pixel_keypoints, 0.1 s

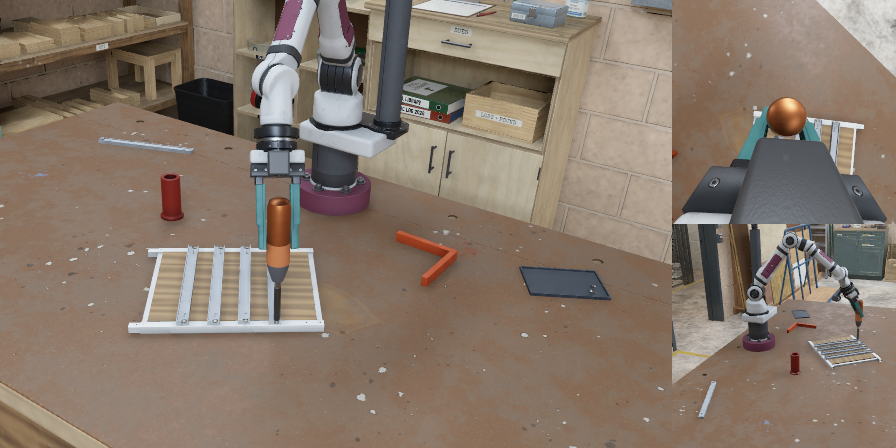R -88 27 1085, 2 100 -1, -99 2 -15, 37. Camera 690, 6 -89 -46

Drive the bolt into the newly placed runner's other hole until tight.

R441407501448524499435524504
